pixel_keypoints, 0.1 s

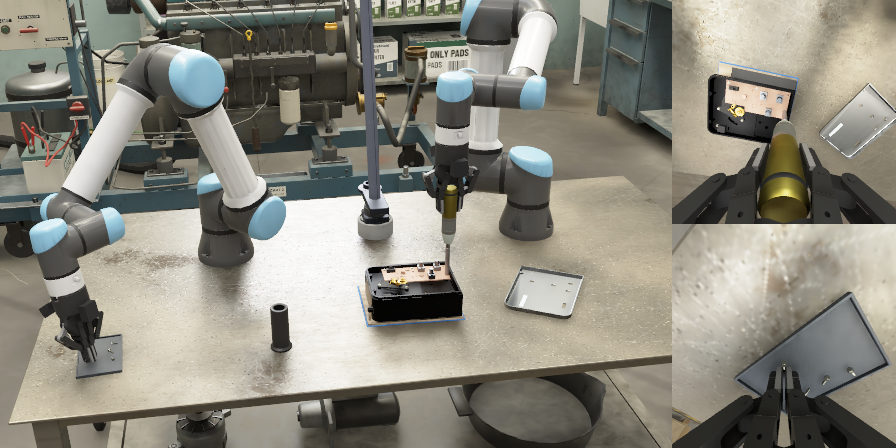R -535 276 1832, 20 92 32, 47 -38 80, 2. L 261 -50 1950, 2 91 42, 96 -14 26, 36. Camera 1045, -3 -90 -43

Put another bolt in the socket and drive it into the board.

R237615501251692502256687499 L614383497621454497602459498
